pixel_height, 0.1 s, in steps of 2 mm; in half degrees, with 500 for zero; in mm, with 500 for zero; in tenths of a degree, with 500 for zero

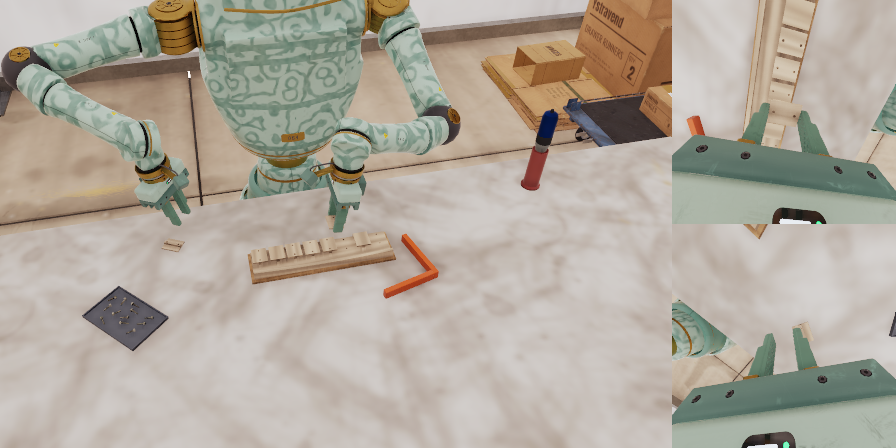R -340 861 938, 20 98 5, -40 13 -91, 26. L 1 862 925, -16 99 -3, -22 0 97, 40. Base. Camera 1711, 0 69 73, 100 0 0

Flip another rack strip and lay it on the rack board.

R165218418495488518500 L337225416504500484490 B500500500
